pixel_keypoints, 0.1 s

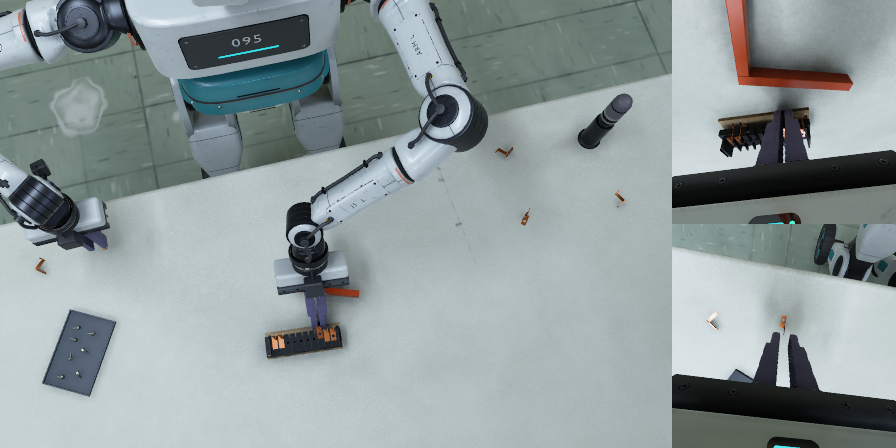R -466 35 1246, 0 28 96, 97 -25 8, 14. L -35 189 1252, 7 72 69, 99 -15 5, 4. Base. Camera 1278, 1 -28 -96

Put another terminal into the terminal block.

R237500500 L475580500488640500473642500 B500500500
